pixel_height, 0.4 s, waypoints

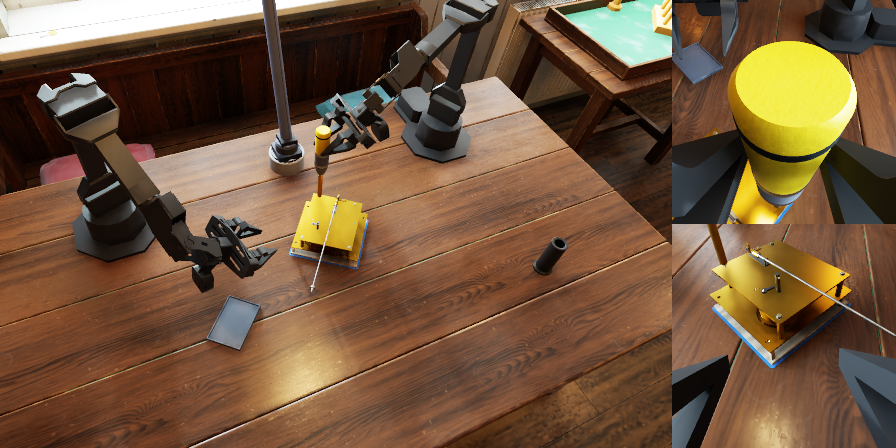R -91 867 622, 65 56 51, 61 0 -79, 59. L 26 761 817, -69 64 -33, -44 -1 90, 33. Camera 1001, 6 78 62, 100 -7 0

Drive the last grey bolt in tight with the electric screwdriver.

R264242133 L321148236500500499489
